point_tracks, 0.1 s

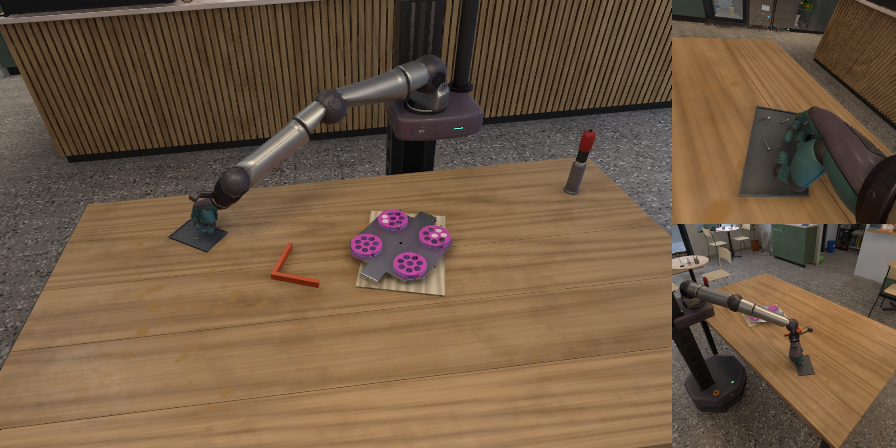R -398 26 1382, -20 89 41, -69 -43 59, 7, tips 17 31 106, 18 63 108, 6 43 74, -10 40 66, -21 39 59. Base. Camera 877, -4 -78 -62
0: (204.4, 194.9, 1.333)
1: (203.3, 233.8, 1.374)
2: (198.6, 229.8, 1.390)
3: (0.017, 0.031, 0.106)
4: (0.018, 0.063, 0.108)
5: (0.006, 0.043, 0.074)
6: (-0.010, 0.040, 0.066)
7: (-0.021, 0.039, 0.059)
base: (0.000, 0.000, 0.000)

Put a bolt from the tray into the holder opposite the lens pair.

0: (205.3, 198.6, 1.339)
1: (204.0, 237.2, 1.381)
2: (199.4, 233.1, 1.398)
4: (0.018, 0.062, 0.108)
5: (0.006, 0.044, 0.074)
7: (-0.021, 0.039, 0.060)
